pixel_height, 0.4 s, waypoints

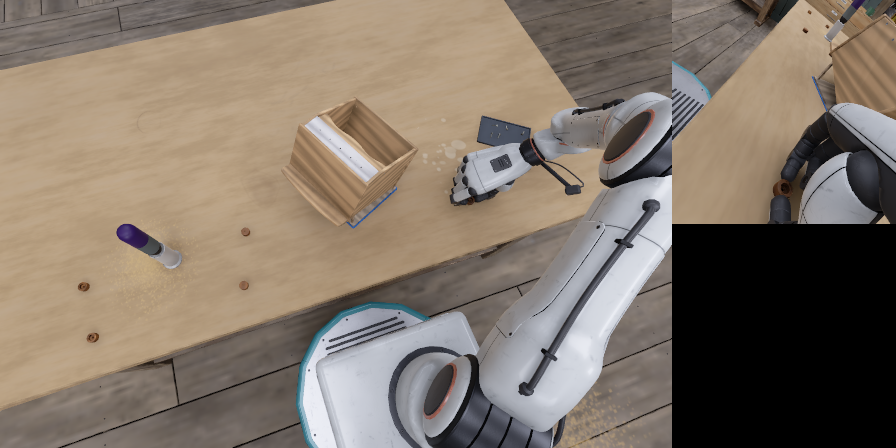R 385 840 386, -3 100 0, -98 -3 -21, 7, tips 24 45 155, 26 86 157, 8 61 105, -14 57 94, -30 56 85. Base. Camera 838, 2 94 35, 100 -3 0

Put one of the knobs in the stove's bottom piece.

R467200000499500500493t501503498i501494498m500500495r500500496l501501496 B500500500
